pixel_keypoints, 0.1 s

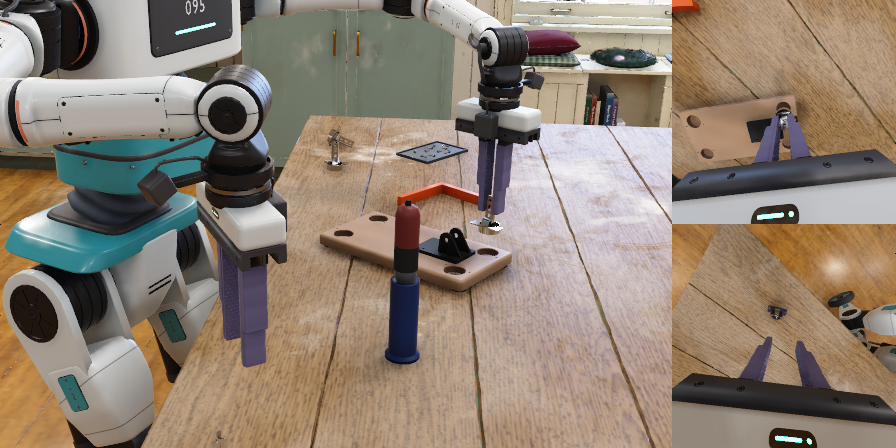R -96 122 950, -1 90 44, -44 -40 81, 44. L 255 -32 1488, -1 93 37, 75 25 -61, 15. Base. Camera 619, 1 -93 -36

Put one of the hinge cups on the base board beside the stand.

R385568492398747484382701488 L659364500658471503648467497 B500500500
